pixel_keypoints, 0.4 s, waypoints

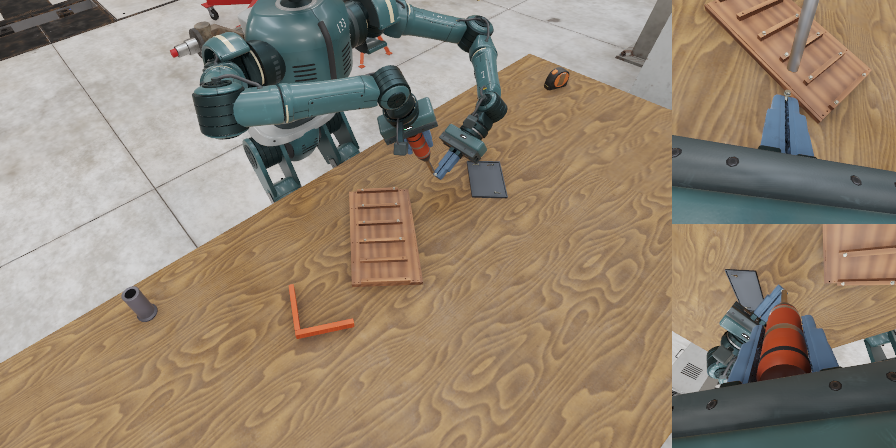R 187 -179 916, 42 33 84, -90 28 34, 36. L 271 -133 1067, -60 79 15, -62 -57 54, 2. Base. Camera 851, -7 -64 -76

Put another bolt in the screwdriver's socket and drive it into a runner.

R566335499585378506577382492 L630365486598419484602424488 B500500500
